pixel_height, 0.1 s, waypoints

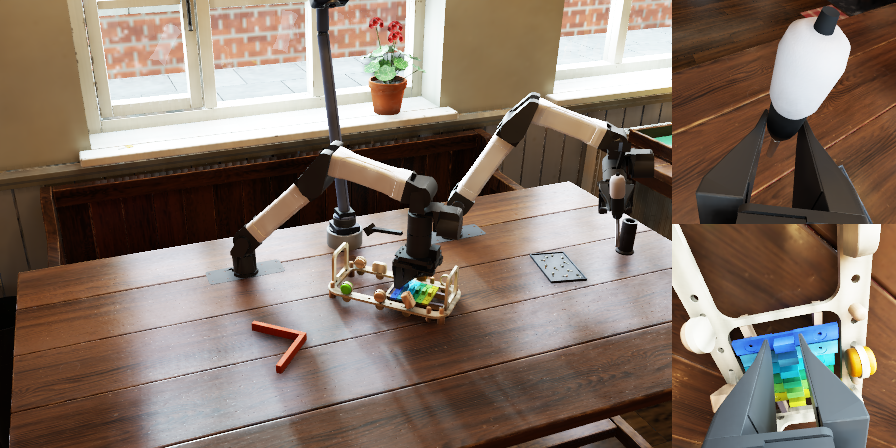R 145 901 1525, -1 100 1, 42 -1 91, 27. L 667 738 1591, -20 43 -88, -95 13 28, 29. Camera 952, 0 44 90, 100 1 0

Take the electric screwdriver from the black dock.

R398277059500500500500 L598215209498512496490
